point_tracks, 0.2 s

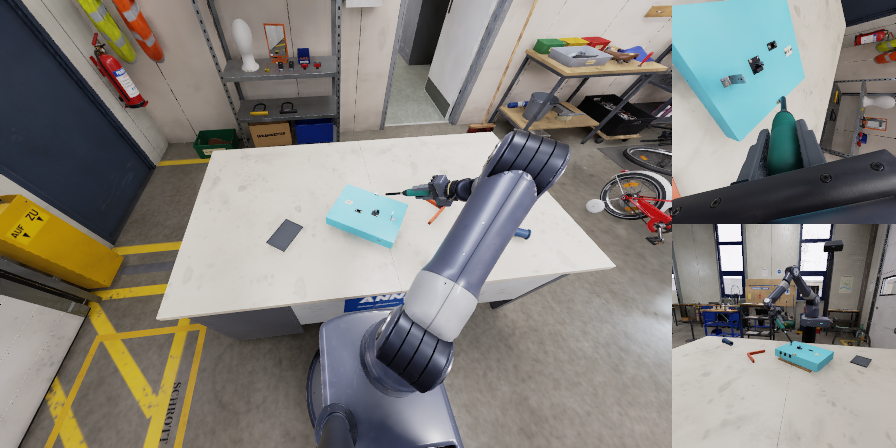R 314 -122 866, -61 -7 79, -54 -69 -48, 31. Base. Head -6 54. Camera 843, 0 -59 -81
0: (447.4, 190.0, 0.771)
1: (418.5, 196.3, 0.878)
2: (413.7, 186.4, 0.853)
base: (0.000, 0.000, 0.000)
head: (-0.103, 0.941)

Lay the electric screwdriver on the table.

0: (451.8, 195.3, 0.773)
1: (422.1, 198.3, 0.877)
2: (420.0, 189.1, 0.860)
